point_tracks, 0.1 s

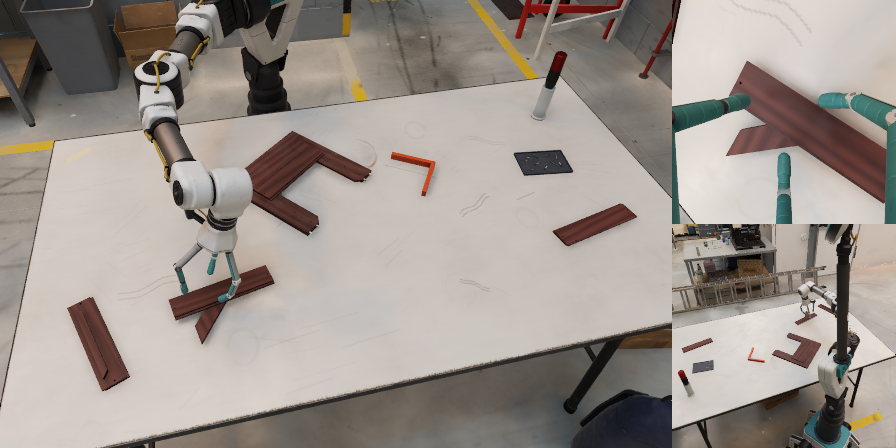R -296 141 1157, -31 72 62, 83 -10 54, 80, tips 0 -46 199, 40 24 200, -40 23 200. Base. Camera 1783, 1 -66 -76
0: (213.7, 248.6, 1.082)
1: (183.2, 288.7, 1.130)
2: (225.8, 281.2, 1.184)
3: (0.000, -0.046, 0.199)
4: (0.040, 0.024, 0.200)
5: (-0.040, 0.023, 0.200)
base: (0.000, 0.000, 0.000)

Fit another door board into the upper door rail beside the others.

0: (214.7, 249.6, 1.086)
1: (184.1, 289.6, 1.134)
2: (226.8, 282.1, 1.188)
5: (-0.040, 0.023, 0.199)
